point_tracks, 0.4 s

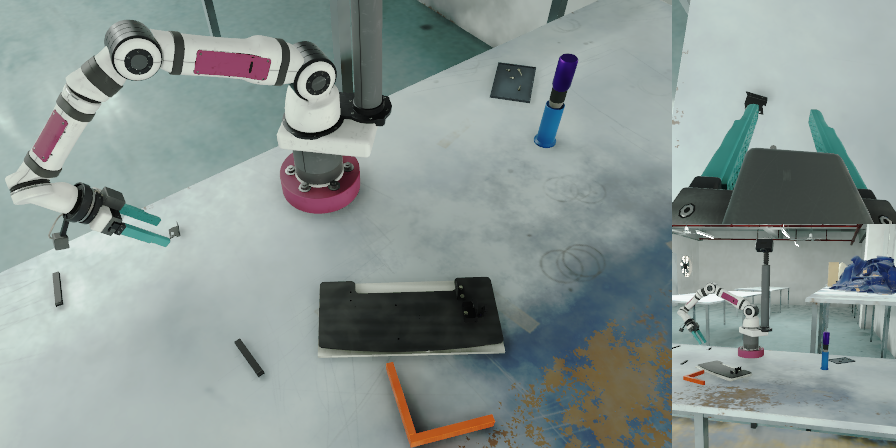R -342 12 1067, 60 30 74, 47 61 -63, 54. Camera 857, -6 -65 -76
0: (99.9, 209.6, 0.979)
1: (151.9, 217.6, 1.091)
2: (162.4, 241.5, 1.044)

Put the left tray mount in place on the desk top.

0: (100.5, 199.5, 1.021)
1: (155.7, 208.1, 1.126)
2: (159.6, 234.3, 1.079)
